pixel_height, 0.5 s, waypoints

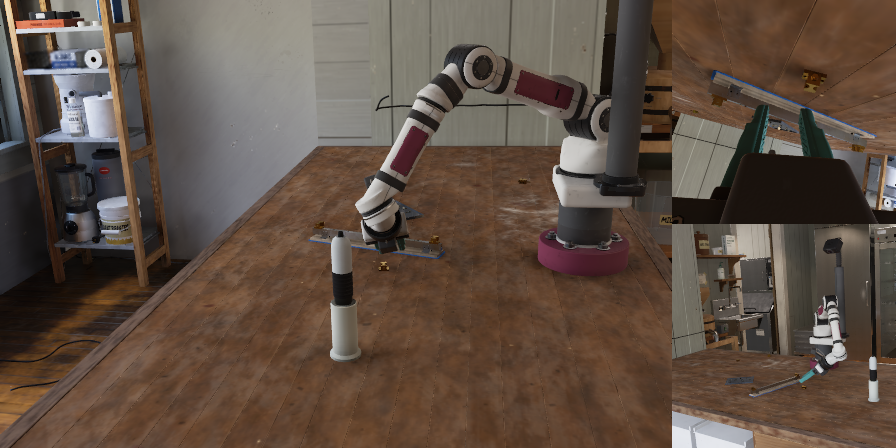R 91 470 1287, 15 59 79, -98 18 6, 29. Camera 516, -1 31 95, 100 4 0

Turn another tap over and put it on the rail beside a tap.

R399251034458506489500
